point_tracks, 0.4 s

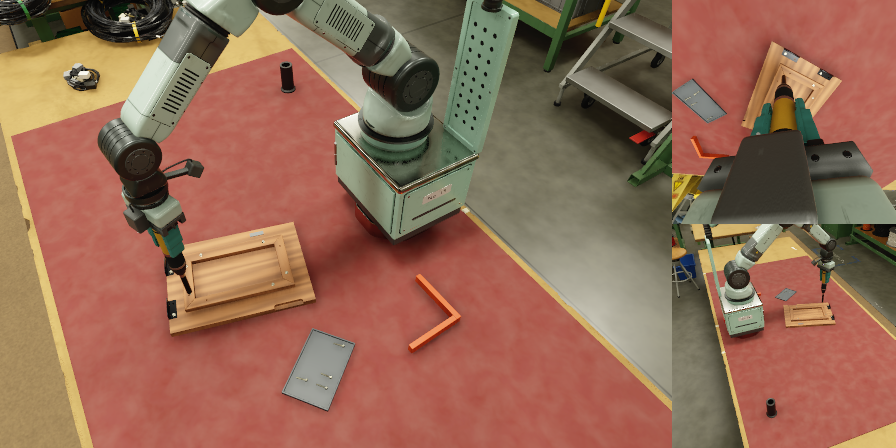R -307 35 907, 0 66 75, -79 -46 40, 32. Camera 1690, -1 -65 -76
0: (148.8, 196.3, 0.817)
1: (176.8, 248.8, 0.897)
2: (158.3, 235.4, 0.918)

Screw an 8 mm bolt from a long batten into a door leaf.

0: (125.3, 200.8, 0.827)
1: (149.3, 248.1, 0.914)
2: (142.5, 243.0, 0.922)
